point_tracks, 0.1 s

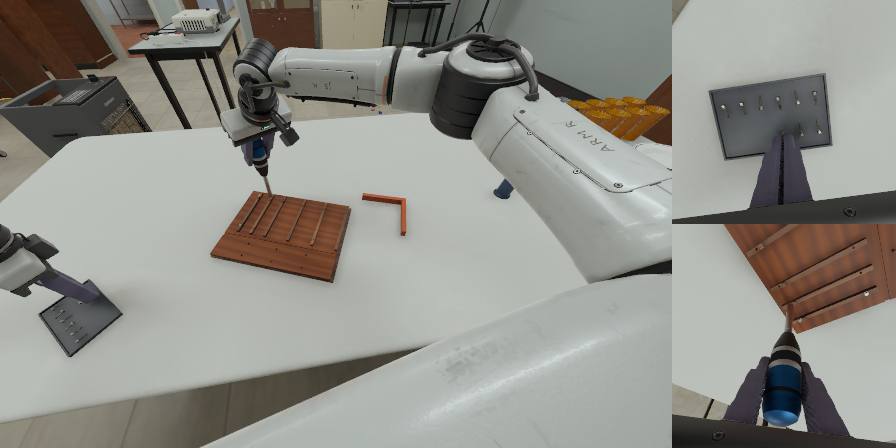R -203 -174 578, -34 23 91, -77 50 -41, 37. L -535 152 480, 0 64 77, -85 -41 34, 2. Base. Head -20 50. Camera 492, 0 -64 -77
0: (257.1, 126.3, 0.468)
1: (266.2, 151.5, 0.589)
2: (246.0, 159.8, 0.566)
10: (26.3, 266.2, 0.388)
11: (83.2, 291.3, 0.484)
12: (87.9, 296.5, 0.476)
base: (0.000, 0.000, 0.000)
head: (-0.348, 0.874)

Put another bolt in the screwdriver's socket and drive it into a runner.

0: (257.7, 128.0, 0.471)
1: (264.9, 153.5, 0.590)
2: (248.2, 160.3, 0.571)
10: (26.5, 266.1, 0.389)
11: (83.5, 291.4, 0.484)
12: (87.8, 296.2, 0.477)
